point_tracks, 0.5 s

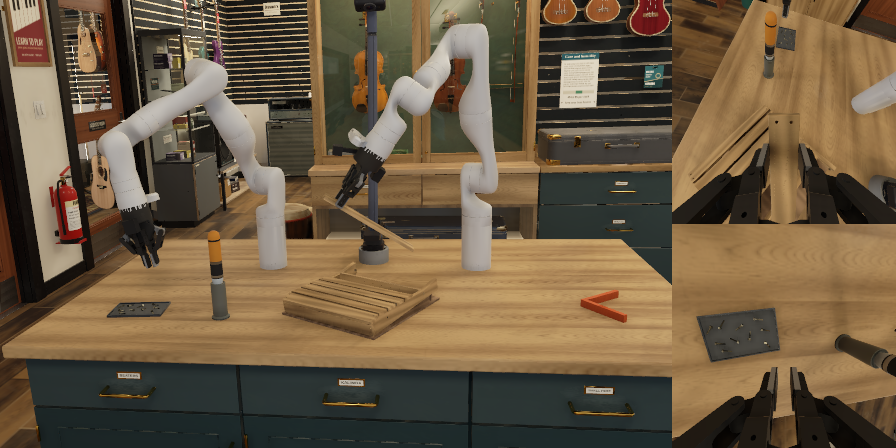R -497 91 1675, 23 95 22, 96 -19 -19, 14. L 18 -71 1629, -54 78 30, -6 -39 92, 31. Camera 633, -4 -97 -24
0: (135.4, 214.3, 1.649)
1: (143.3, 258.1, 1.678)
2: (154.8, 255.8, 1.672)
10: (367.6, 158.1, 1.594)
11: (341.2, 192.4, 1.653)
12: (342.5, 199.2, 1.606)

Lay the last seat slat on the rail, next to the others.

0: (119.8, 236.2, 1.632)
1: (119.8, 279.8, 1.664)
2: (131.8, 279.8, 1.659)
10: (358.3, 167.3, 1.637)
11: (344.2, 206.9, 1.693)
12: (341.0, 210.4, 1.653)
